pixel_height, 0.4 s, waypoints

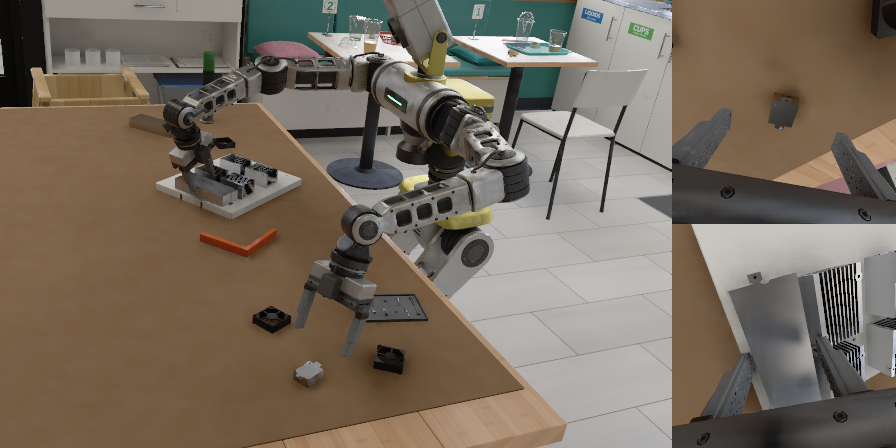R -269 756 1726, 21 92 34, 49 -40 78, 63. L 57 739 1055, -22 94 -26, 76 0 -65, 100. Base. Camera 818, 5 44 90, 99 -11 0

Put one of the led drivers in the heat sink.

R201177062500500501499 L322334079500500499500 B500500500
